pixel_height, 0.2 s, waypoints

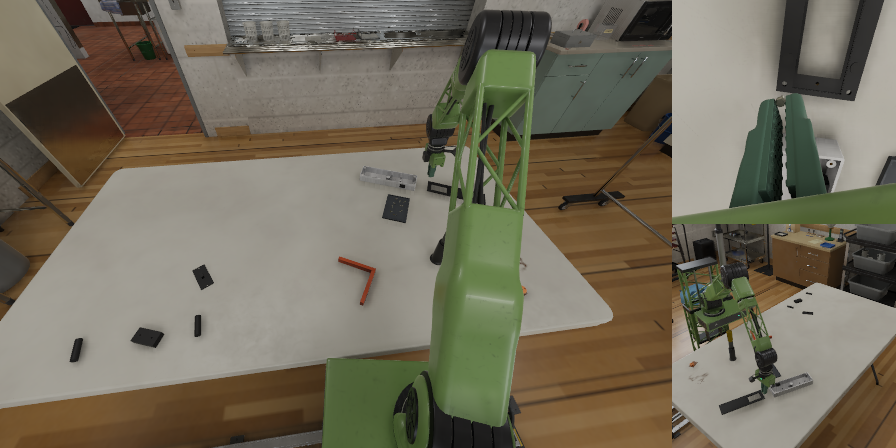R 422 698 918, 12 99 2, 7 1 -100, 6. Base. Head 2 48. Camera 747, 0 74 67, 100 0 0

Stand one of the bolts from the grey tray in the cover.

R429178036500500501494 B500500500
